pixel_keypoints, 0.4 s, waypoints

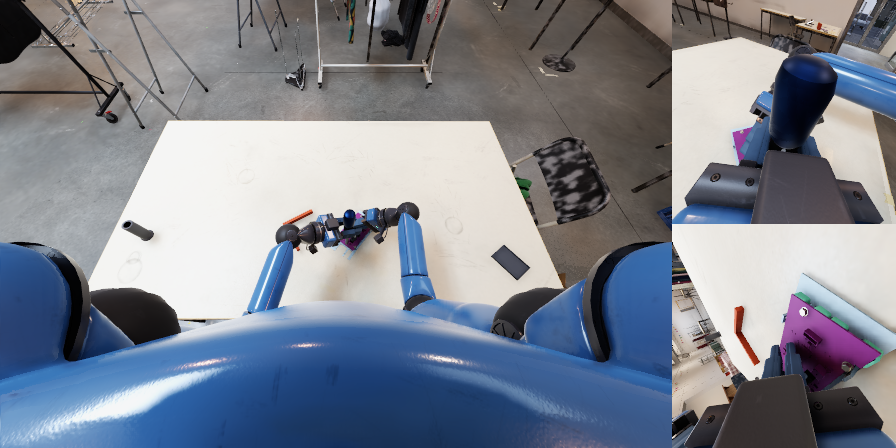R 68 6 879, -75 19 63, 64 43 63, 9. L 62 7 744, 88 -13 45, 34 84 -43, 35. Base. Head 0 63. Camera 822, 0 -45 -89

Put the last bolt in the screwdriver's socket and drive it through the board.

R543493504513498500519505508 L485511499519506509516499489 B500500500 E501500
